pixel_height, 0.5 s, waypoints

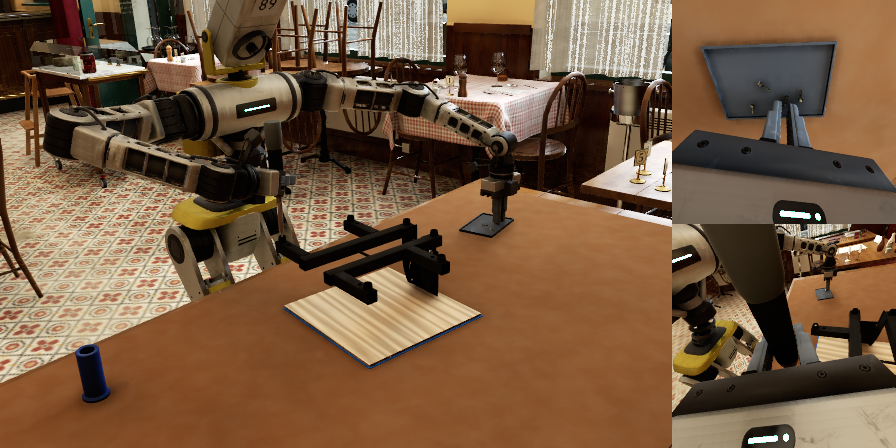R -127 400 1283, 48 25 84, 87 -1 -50, 29. L 420 665 1688, 0 100 1, 79 0 62, 10. Base. Camera 690, -2 37 93, 100 4 0

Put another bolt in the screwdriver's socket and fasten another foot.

R282180286500500501471 L498220014499493500501 B500500500
